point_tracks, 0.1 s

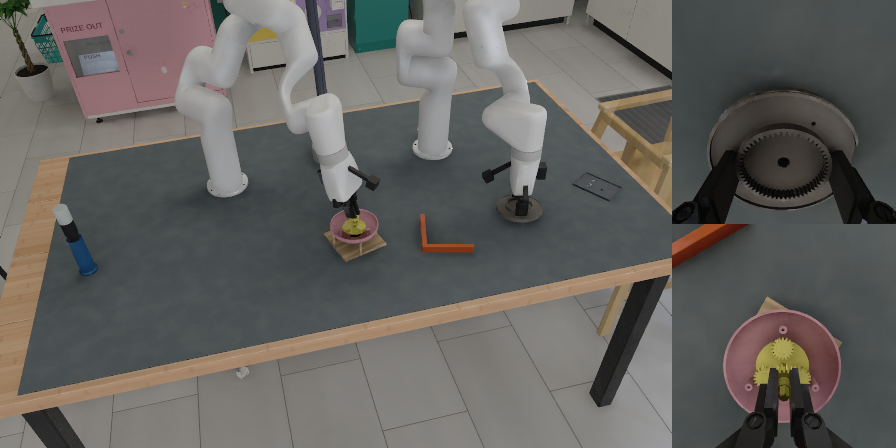R 39 -41 1521, 29 81 51, -51 58 -63, 9. L 509 -63 1625, 8 80 60, 13 -61 78, 75. Camera 1082, -6 -75 -66
0: (336.6, 167.4, 1.460)
1: (352.6, 204.0, 1.530)
2: (347.1, 210.3, 1.512)
10: (523.7, 163.2, 1.553)
11: (517.0, 190.7, 1.663)
12: (520.9, 210.5, 1.588)

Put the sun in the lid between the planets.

0: (336.6, 169.1, 1.463)
1: (352.3, 205.9, 1.532)
2: (347.6, 211.3, 1.517)
10: (523.6, 163.3, 1.553)
11: (517.1, 191.7, 1.659)
12: (520.6, 209.5, 1.592)
